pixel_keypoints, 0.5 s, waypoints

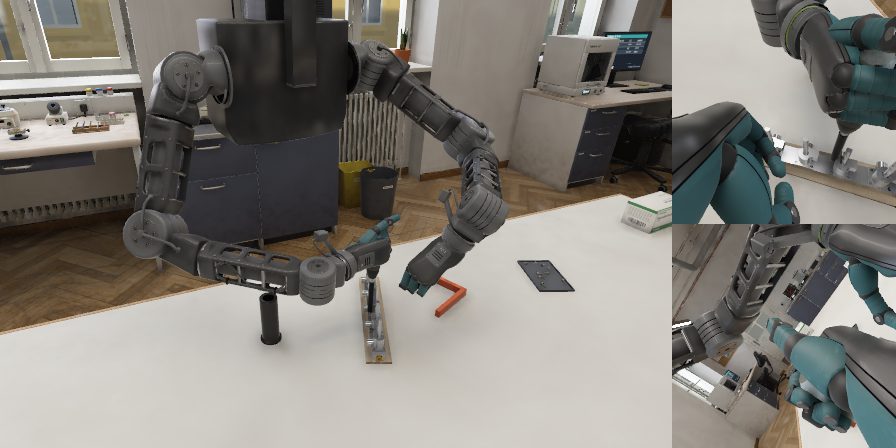R 88 8 988, 10 -49 87, 99 5 -9, 0, tips 66 95 80, 22 36 71, 5 31 63, -11 35 69. L 173 127 928, -5 58 81, 78 -49 40, 0, tips 18 -36 106, 18 -58 108, 6 -44 74, -10 -40 66. Base. Camera 685, 1 -89 -46

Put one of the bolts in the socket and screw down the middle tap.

R535553504532509503541510503t497501500i500502493m500503494r500502495 L591543500583581501574591499t500500500i500500500m500500499r500500500
